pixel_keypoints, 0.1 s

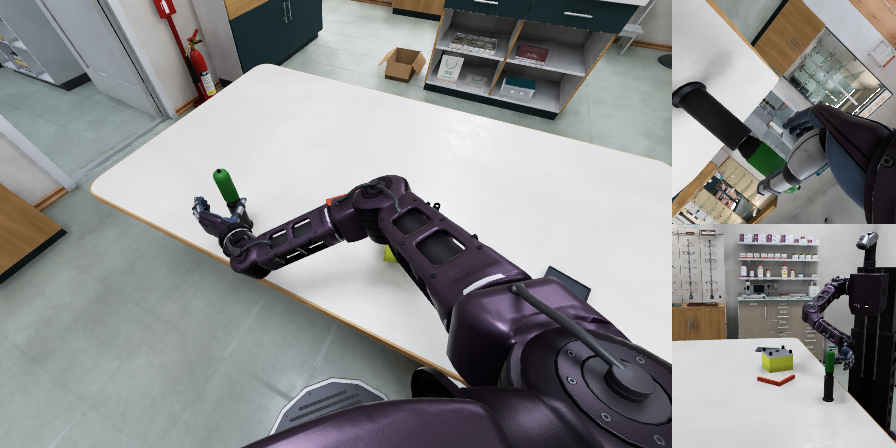R -260 -46 638, -6 -75 66, -99 12 4, 75, tips 12 -5 104, 18 83 105, 3 83 105, -10 84 102, -24 83 88. Base. Head -18 54. Camera 1397, 0 -59 -81

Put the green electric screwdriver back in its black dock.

R374542480407474482366482483t500500500i500500500m500500500r500500500l500500500
